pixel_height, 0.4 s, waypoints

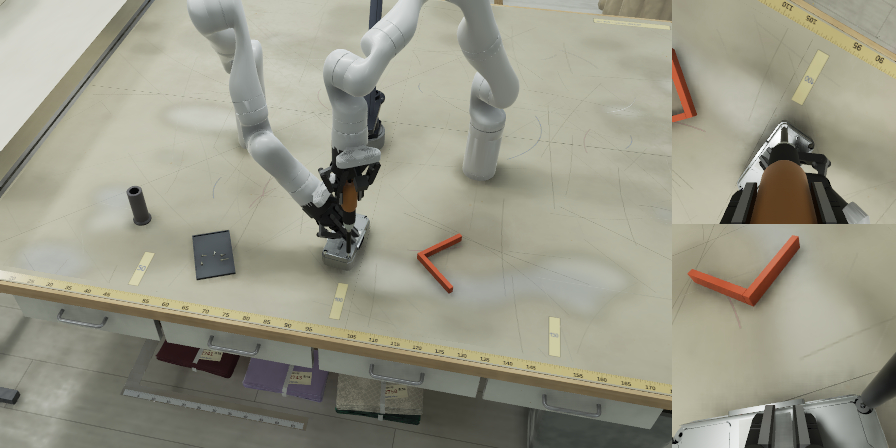R 20 1257 1177, 62 77 -15, -45 20 -87, 12. L 19 1064 1119, 0 100 0, -96 0 -27, 36. Camera 1328, -1 72 69, 100 1 0

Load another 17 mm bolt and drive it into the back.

R348233063502500500501 L348193259500500500464
